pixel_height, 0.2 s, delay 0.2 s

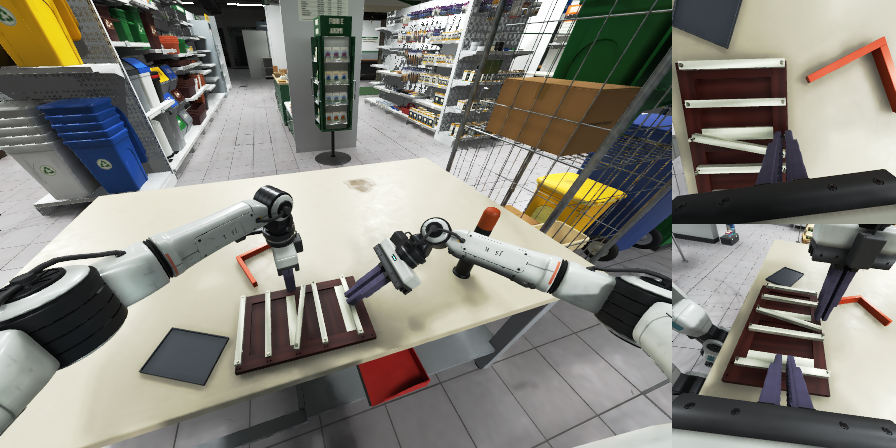R 40 499 337, -72 67 -18, -25 0 97, 8. L -123 502 378, 0 100 0, -36 0 93, 6. Base. Head -16 38. Camera 537, 0 61 79, 100 0 0

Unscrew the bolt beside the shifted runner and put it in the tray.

R351297035500500499501 L289283036500500500494 B500500500
